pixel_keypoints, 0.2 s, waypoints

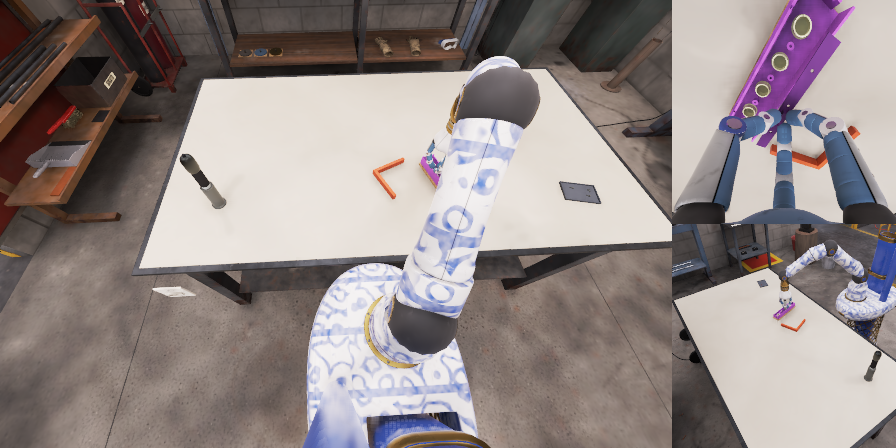R 334 -192 818, -1 48 88, -91 37 -22, 6, tips 0 -12 147, 9 6 146, -9 6 146. Base. Camera 701, 0 -48 -88

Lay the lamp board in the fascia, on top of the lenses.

R621371512608412509603415513t500505497i500497499m500496499
